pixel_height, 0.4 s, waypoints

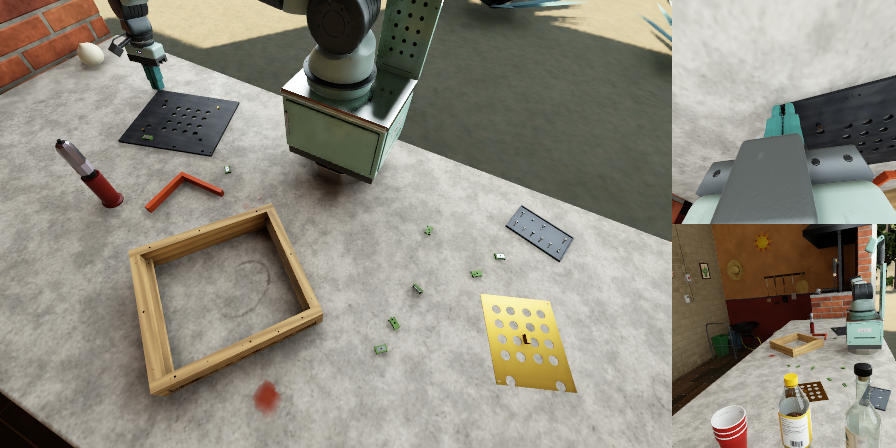R -540 616 914, -3 99 -12, 97 0 -25, 6. Camera 644, 5 84 54, 100 -6 0

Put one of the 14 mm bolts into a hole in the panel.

R157084025484500505494
